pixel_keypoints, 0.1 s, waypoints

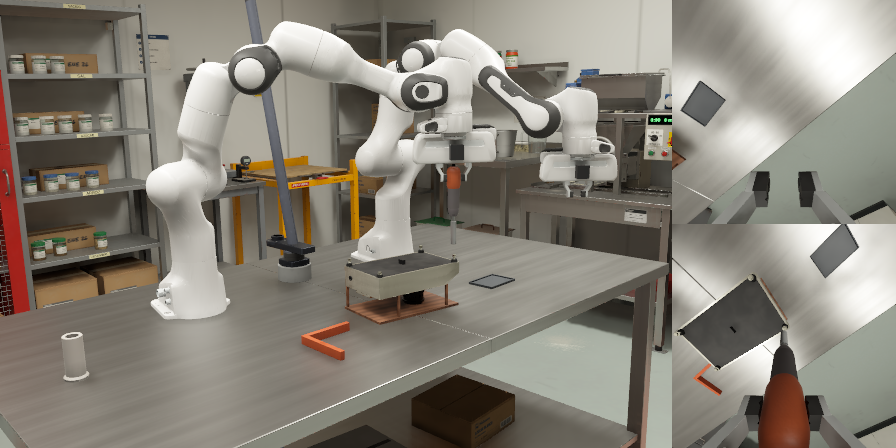R 290 -117 1634, 3 98 20, 100 -3 -1, 34. L 666 -86 1833, 3 98 19, 100 -1 -8, 24. Camera 1297, -3 -98 -19

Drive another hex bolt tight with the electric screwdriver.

R617364502613436501621436503 L740387500
